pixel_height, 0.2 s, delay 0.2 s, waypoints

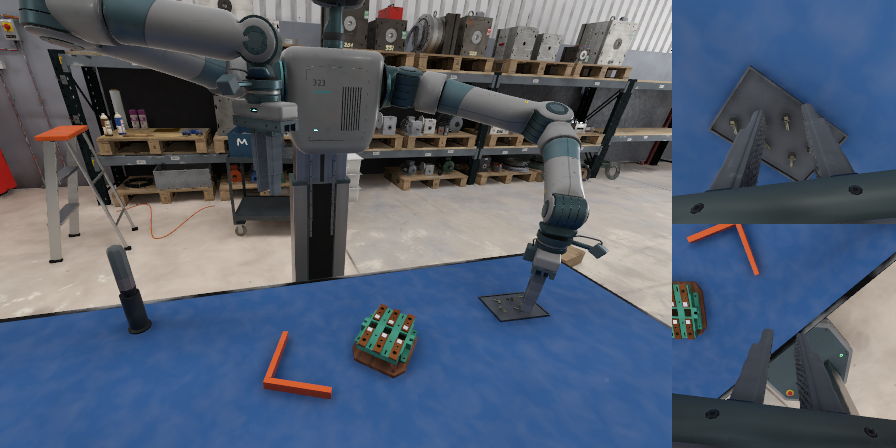R -131 213 600, 0 100 0, -82 0 58, 24. L 520 515 622, 0 100 0, -57 0 -82, 40. Base. Camera 551, 2 44 90, 100 -4 0

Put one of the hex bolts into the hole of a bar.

R268186338 L527303034500501500489 B500501500
